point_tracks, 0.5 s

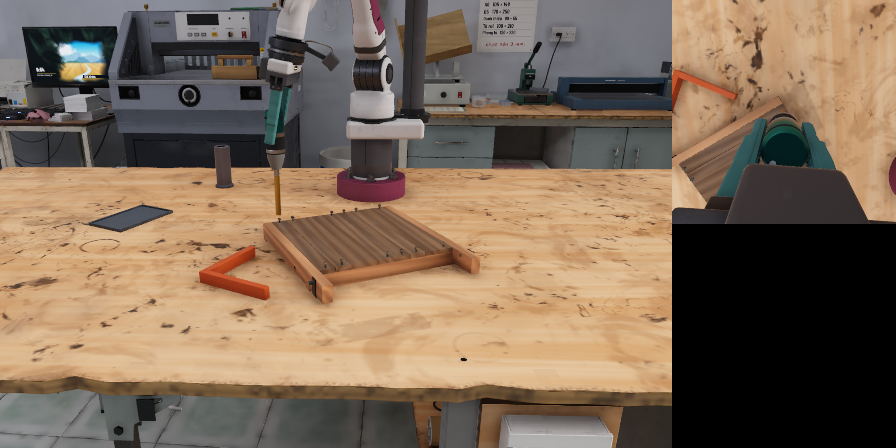R -115 -164 1033, -19 91 36, 21 -32 92, 35. Camera 384, -1 -94 -33
0: (283.4, 68.9, 0.990)
1: (268.4, 137.1, 1.008)
2: (277.8, 132.0, 1.059)

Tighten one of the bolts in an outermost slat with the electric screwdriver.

0: (284.3, 74.2, 0.993)
1: (270.3, 141.7, 1.015)
2: (278.0, 137.3, 1.057)
